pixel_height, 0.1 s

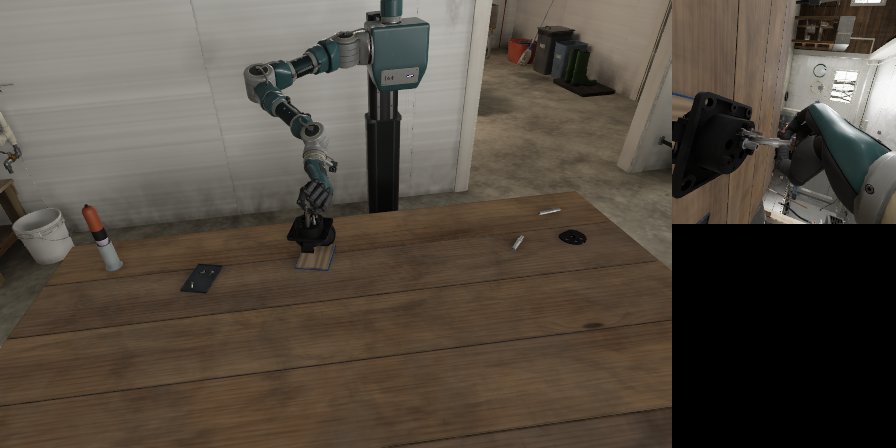R -116 566 902, -57 61 -55, 69 -2 -73, 0, tips 17 36 106, 19 56 107, 7 45 63, -11 43 56, -22 42 51. Base. Camera 761, -3 56 83, 100 6 0

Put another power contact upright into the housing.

R304212195499500499500t501506497i501495497m500500501r500500500l500500501 B500500500
